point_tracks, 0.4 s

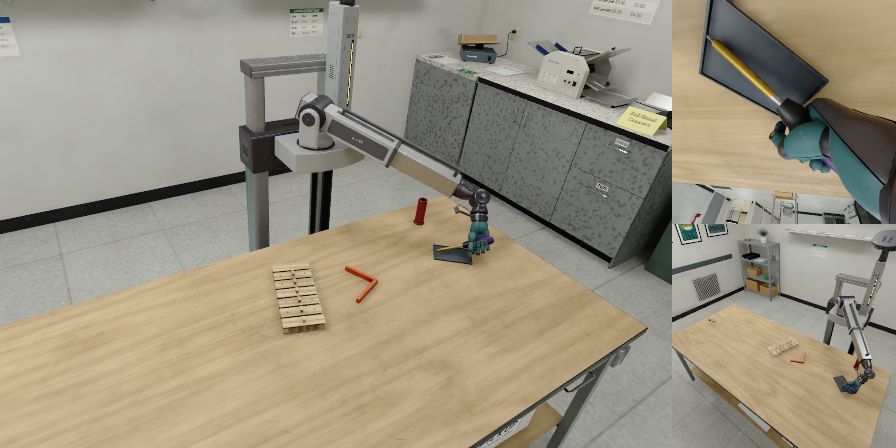R 525 113 1715, -19 62 -76, 13 78 61, 0, tips 35 65 101, 19 31 74, 5 29 74, -8 26 68, -20 28 66. Base. Camera 1815, 6 -83 -55
0: (473.6, 232.7, 1.807)
1: (474.9, 251.1, 1.709)
2: (474.6, 255.0, 1.721)
3: (0.035, 0.065, 0.101)
4: (0.019, 0.031, 0.074)
5: (0.005, 0.029, 0.074)
6: (-0.008, 0.026, 0.068)
7: (-0.020, 0.028, 0.066)
base: (0.000, 0.000, 0.000)

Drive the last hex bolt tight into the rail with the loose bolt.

0: (474.2, 231.7, 1.804)
1: (475.6, 250.0, 1.707)
2: (475.3, 254.0, 1.719)
3: (0.034, 0.068, 0.100)
4: (0.020, 0.031, 0.068)
6: (-0.009, 0.026, 0.063)
7: (-0.018, 0.029, 0.052)
